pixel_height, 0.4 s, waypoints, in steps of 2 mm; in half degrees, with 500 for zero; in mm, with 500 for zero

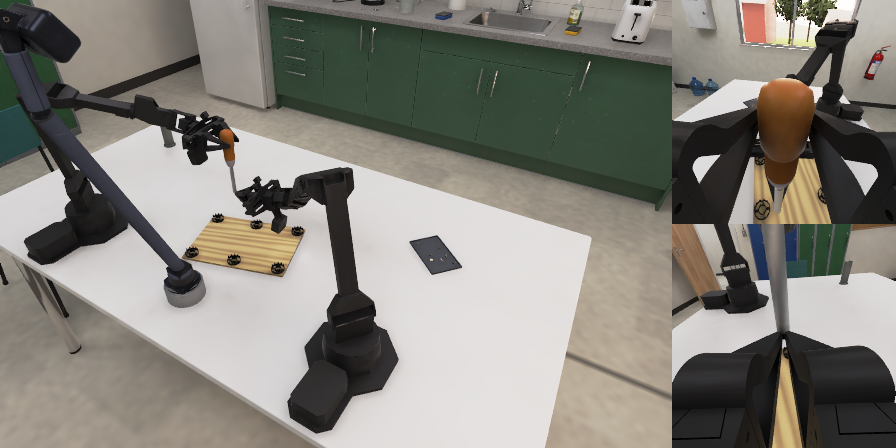R -285 733 1076, -88 23 42, 44 2 90, 1. L -282 563 1075, 89 14 -44, -44 0 -90, 37. Camera 1633, 0 62 79, 100 0 0

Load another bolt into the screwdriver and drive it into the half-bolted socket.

R237194450500500500515 L230142535500500500496
